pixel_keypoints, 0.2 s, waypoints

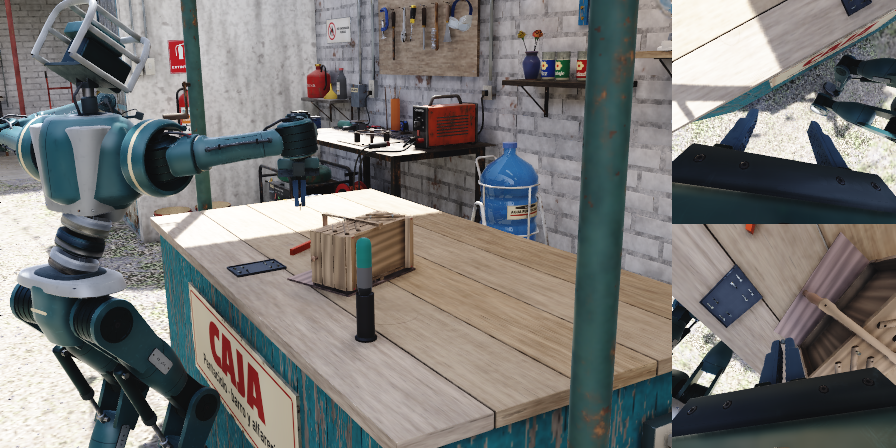R -98 -60 1903, 3 98 20, 100 -4 6, 6. L -646 -189 2212, 36 92 14, -26 24 -93, 69. Base. Camera 599, -3 -97 -24

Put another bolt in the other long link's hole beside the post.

R481404477481466494487466492 L282357500289413500304407500 B500500500
